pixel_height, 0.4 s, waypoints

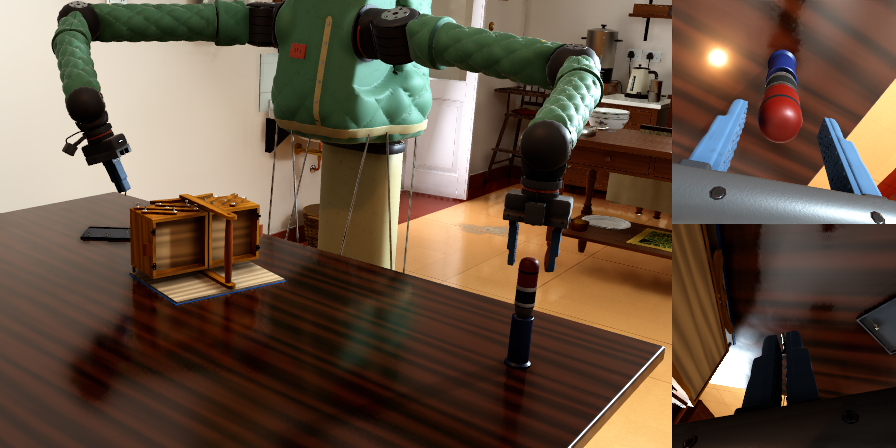R -490 461 1882, 39 92 3, -80 32 51, 6. L 371 431 1355, 0 100 0, 93 0 -38, 59. Camera 631, 1 27 96, 100 -5 0

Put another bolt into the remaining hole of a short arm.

R137182198547515489494 L531259202
